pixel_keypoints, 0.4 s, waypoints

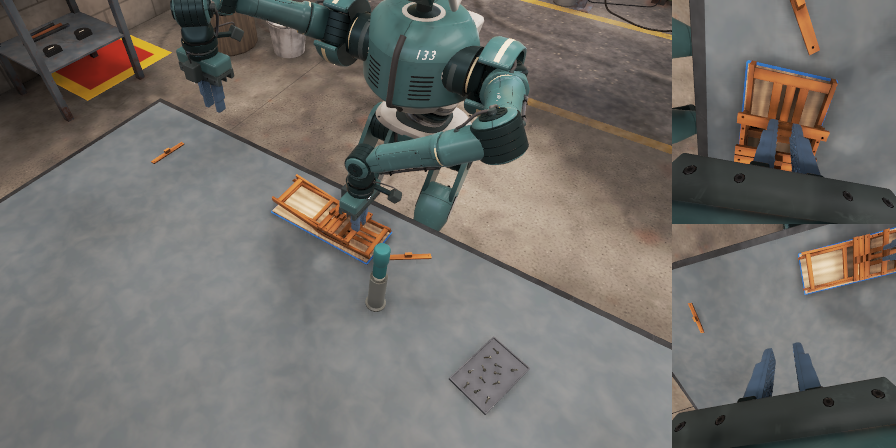R -268 -267 1020, 0 65 76, 82 43 -37, 24. L 58 -2 1169, 0 65 76, -58 62 -52, 17. Base. Camera 1704, 0 -65 -76

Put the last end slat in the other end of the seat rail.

R367244500 L523448501518503503525492500 B500500500
